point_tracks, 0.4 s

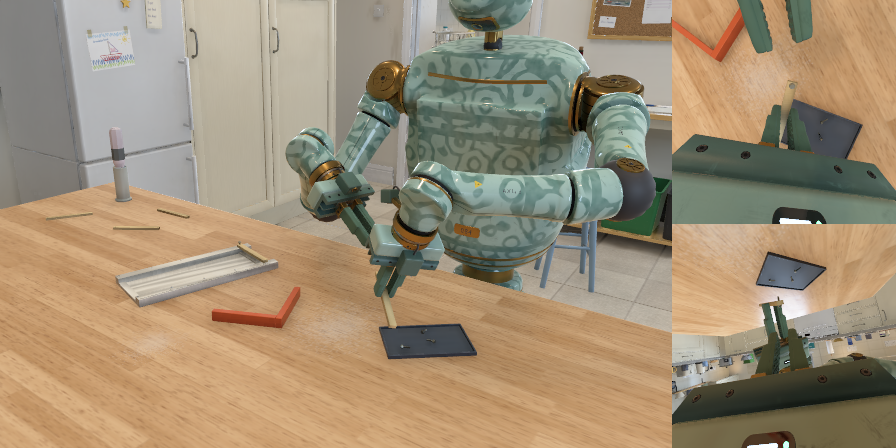R 58 21 1018, 51 76 -41, 77 -19 61, 13. L 83 108 984, -27 74 61, 95 11 28, 11. Base. Camera 1286, 1 -94 -33
0: (332.9, 185.0, 1.067)
1: (361.2, 237.3, 1.008)
2: (375.3, 233.4, 1.028)
10: (409.0, 235.3, 0.910)
11: (392.7, 288.2, 0.988)
12: (375.6, 286.8, 0.980)
base: (0.000, 0.000, 0.000)

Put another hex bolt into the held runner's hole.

0: (332.6, 184.7, 1.068)
1: (360.9, 237.0, 1.008)
2: (374.9, 233.1, 1.029)
10: (408.4, 235.0, 0.911)
11: (389.3, 287.7, 0.988)
12: (378.2, 286.8, 0.982)
base: (-0.010, -0.039, 0.000)
